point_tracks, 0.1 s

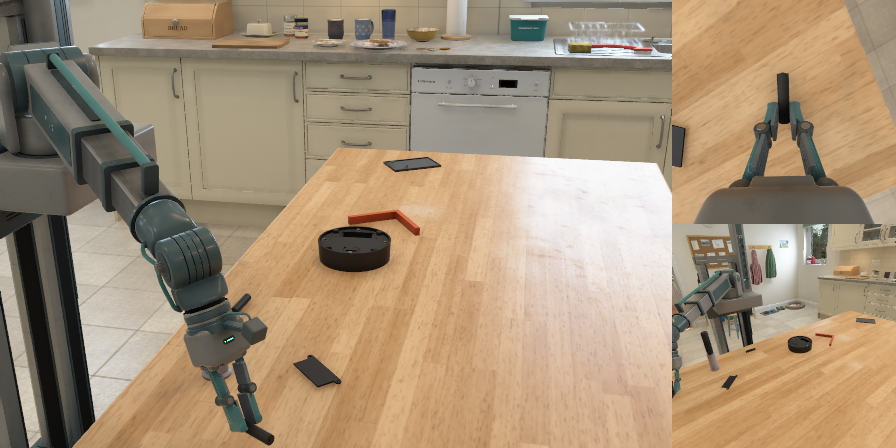R -125 260 1058, 31 95 8, -66 28 -69, 14. Base. Camera 674, -2 -93 -36
0: (214.0, 332.1, 1.048)
1: (252.2, 409.4, 1.070)
2: (233.4, 420.8, 1.046)
base: (0.000, 0.000, 0.000)

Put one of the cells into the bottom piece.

0: (215.4, 327.2, 1.047)
1: (252.2, 405.5, 1.068)
2: (235.7, 415.4, 1.047)
